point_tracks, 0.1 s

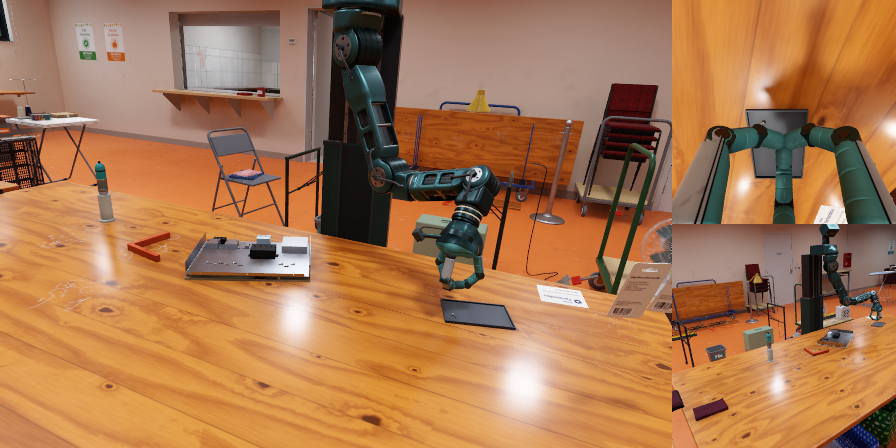R 261 145 940, -6 94 33, 61 -23 76, 0, tips 0 -8 136, 7 4 136, -7 4 136. Base. Camera 494, 5 -94 -34
0: (459.7, 238.0, 0.899)
1: (449.4, 289.0, 0.932)
2: (452.9, 285.9, 0.947)
3: (0.000, -0.008, 0.136)
4: (0.007, 0.004, 0.136)
5: (-0.007, 0.004, 0.136)
base: (0.000, 0.000, 0.000)

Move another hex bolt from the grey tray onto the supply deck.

0: (459.2, 233.7, 0.896)
1: (449.5, 285.1, 0.929)
2: (453.0, 282.0, 0.944)
3: (0.000, -0.006, 0.135)
4: (0.004, 0.002, 0.134)
5: (-0.004, 0.002, 0.134)
